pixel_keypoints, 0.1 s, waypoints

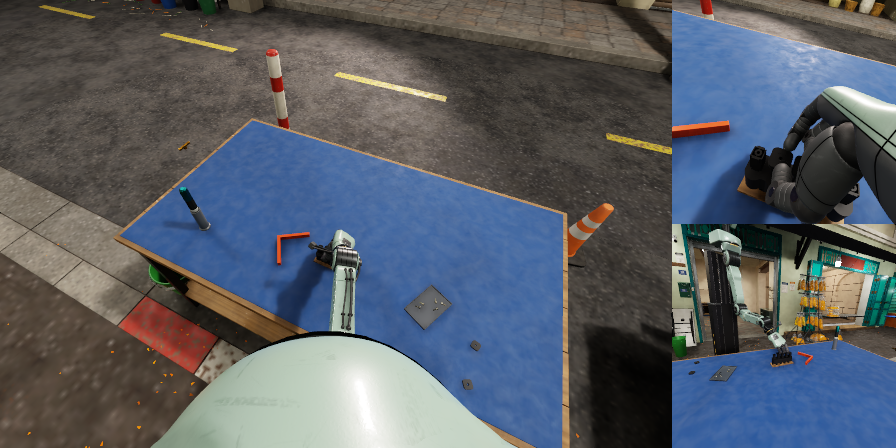R -28 99 1070, -40 40 82, 43 -71 56, 10, tips 23 36 129, 24 76 130, 8 54 77, -14 51 68. Base. Camera 989, 0 -61 -79

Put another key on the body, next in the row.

R505521501491541504492536498t500504498i501496499m500500500r500500500 B500500499
